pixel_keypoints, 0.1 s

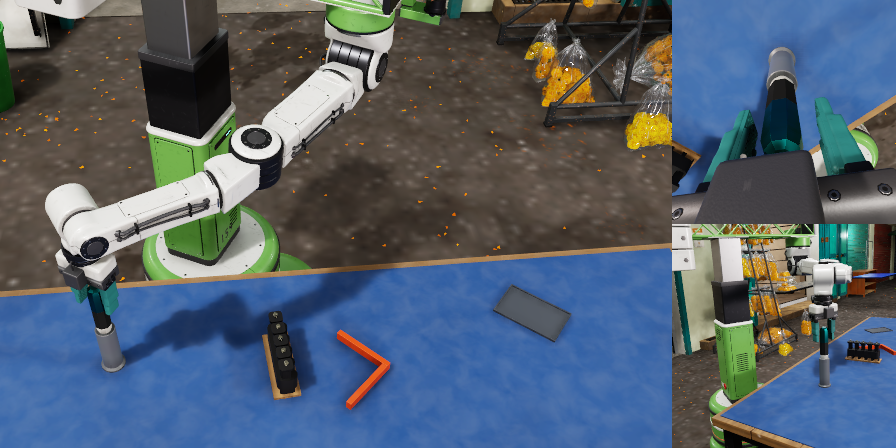R -446 142 1399, -4 73 69, -91 -31 27, 55. Base. Camera 1275, 5 -73 -68

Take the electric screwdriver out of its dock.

R252556511280631510247611510 B500500500
